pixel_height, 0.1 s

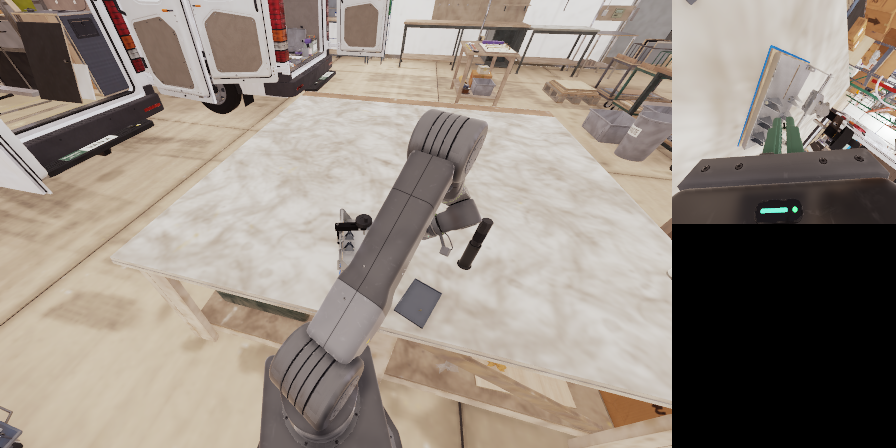R 200 623 596, -76 62 18, -62 -64 -46, 6. Base. Camera 736, 0 68 73, 100 0 0

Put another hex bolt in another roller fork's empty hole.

R392235108517482497499 B500500500
